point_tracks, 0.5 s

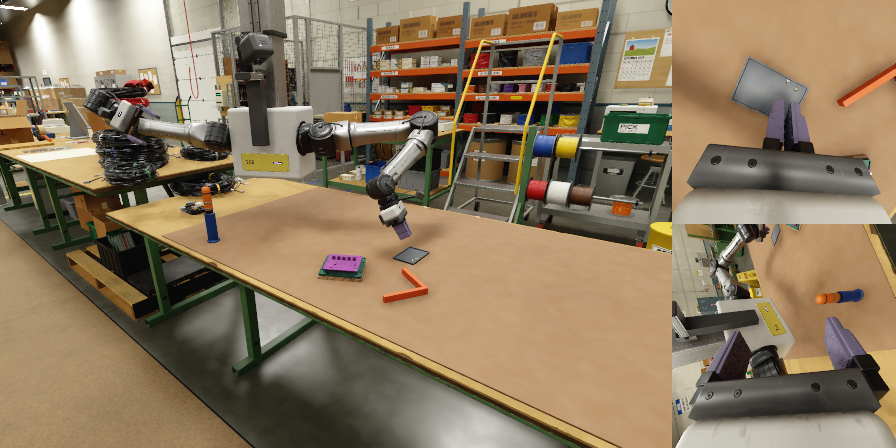R -637 -322 1239, 88 47 11, -47 88 0, 92. L 225 32 1199, 47 88 10, -39 31 -87, 6. Base. Camera 537, -2 -94 -35
0: (113.5, 110.3, 1.225)
1: (154.8, 113.4, 1.239)
2: (139.2, 142.7, 1.239)
10: (387.0, 200.5, 1.187)
11: (402.8, 234.1, 1.188)
12: (404.6, 231.5, 1.210)
base: (0.000, 0.000, 0.000)

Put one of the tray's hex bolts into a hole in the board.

0: (113.6, 110.3, 1.225)
1: (154.8, 113.4, 1.239)
2: (139.3, 142.6, 1.239)
10: (383.7, 199.9, 1.159)
11: (392.8, 235.5, 1.182)
12: (392.6, 233.4, 1.201)
